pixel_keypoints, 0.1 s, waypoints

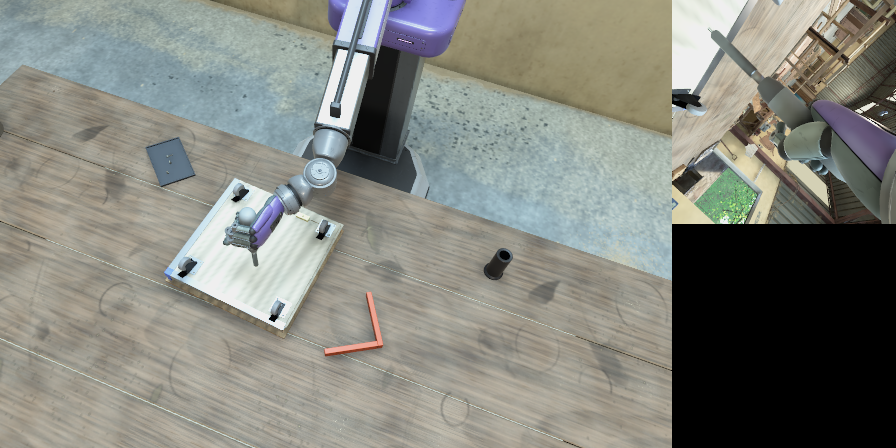R -235 12 1006, -100 -2 1, -2 93 -35, 0, tips 35 65 102, 19 32 74, 6 29 74, -8 26 68, -20 27 70. Base. Camera 1107, 5 -53 -85

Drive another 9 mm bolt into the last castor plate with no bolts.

R451518489391512487390530485t499502500i501499498m500500501r500502483l502500480 B500500500
